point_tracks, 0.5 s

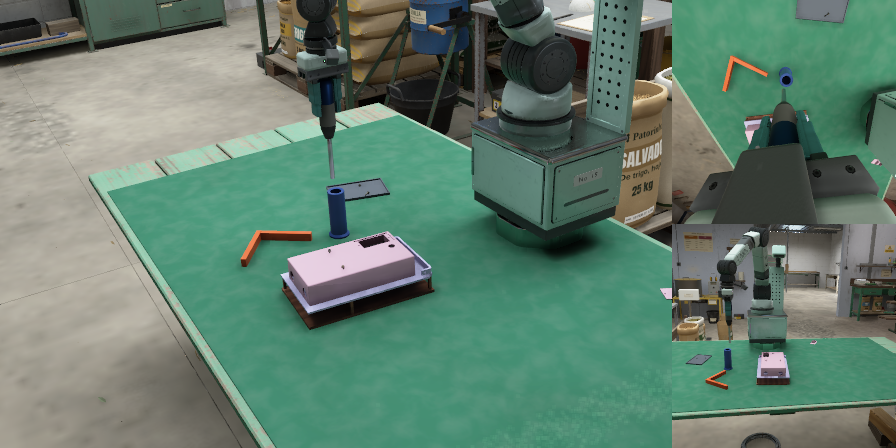R -20 -246 1636, 8 88 46, 89 -27 36, 35. Camera 854, -8 -88 -46
0: (320.5, 51.0, 1.581)
1: (313.6, 109.6, 1.627)
2: (337.0, 104.1, 1.646)

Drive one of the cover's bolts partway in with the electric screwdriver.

0: (315.1, 64.7, 1.521)
1: (314.4, 126.1, 1.560)
2: (325.9, 118.7, 1.593)
